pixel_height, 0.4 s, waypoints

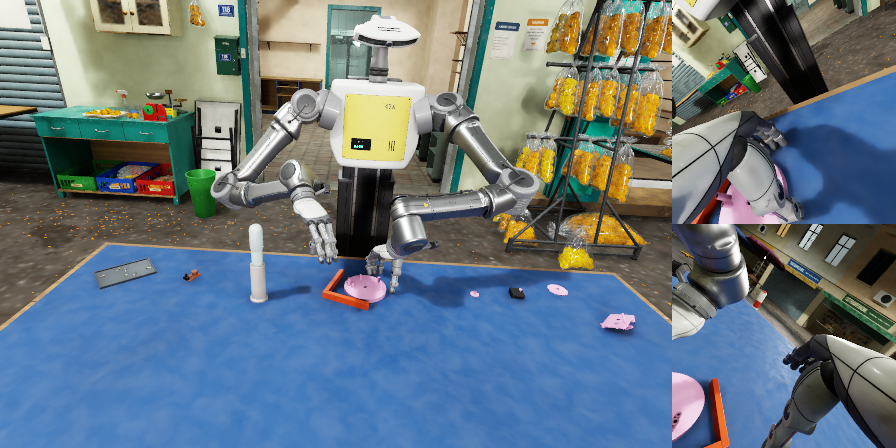R -11 476 823, 14 94 -31, 37 -34 -86, 104, tips 9 -10 133, 25 112 135, 6 113 135, -11 113 131. L 177 613 921, 0 100 0, 38 0 -93, 83, tips 11 -2 134, 25 -99 135, 7 -103 135, -11 -101 131. Base. Camera 628, 2 43 90, 100 -5 0

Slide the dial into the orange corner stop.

R322253152t500500500i500500500m500500500r500500500 L383279014499500500501t500501500i500498500m500504501r500500500 B500500500
